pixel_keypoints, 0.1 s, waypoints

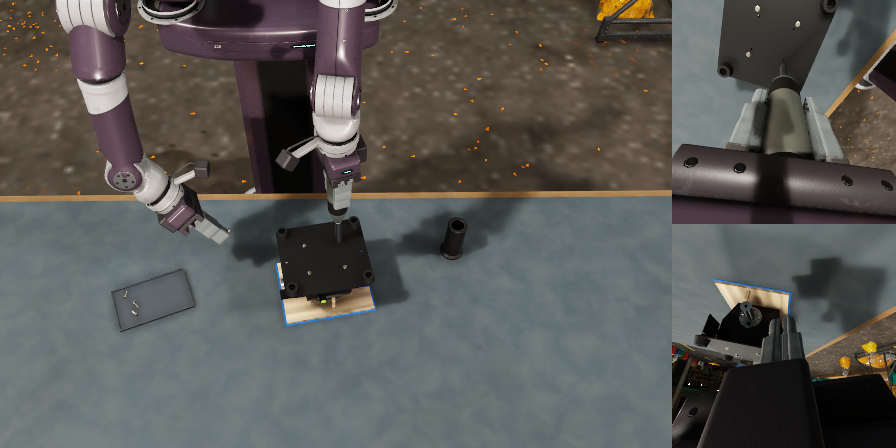R -223 19 1207, 60 52 61, -33 -54 77, 2. L 2 -55 1087, 1 58 81, -32 -77 56, 35. Base. Camera 1101, -1 -59 -81

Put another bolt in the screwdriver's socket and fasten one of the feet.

R340458504389510503389503499 L499382502496438500505468505 B500500500
